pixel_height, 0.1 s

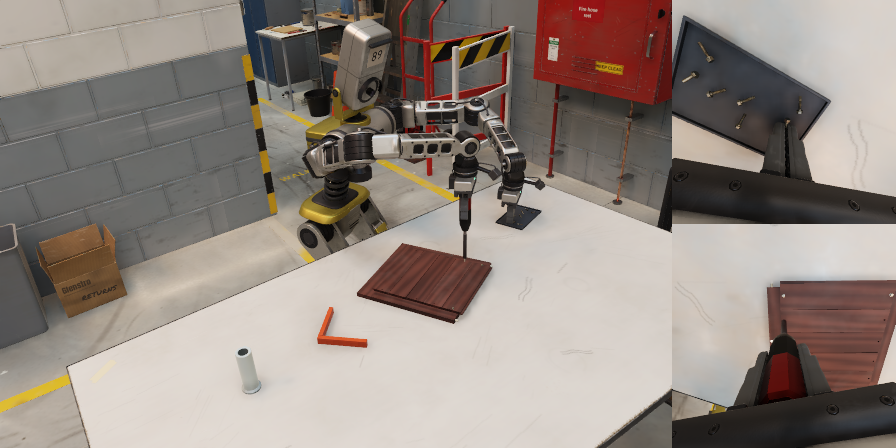R 290 790 1422, 0 100 0, -33 0 -94, 32. L 489 967 1660, -2 100 1, -43 0 -90, 2. Base. Camera 982, -5 49 87, 99 11 0

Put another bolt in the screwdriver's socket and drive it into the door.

R464211193500500500468 L509219014500500500499
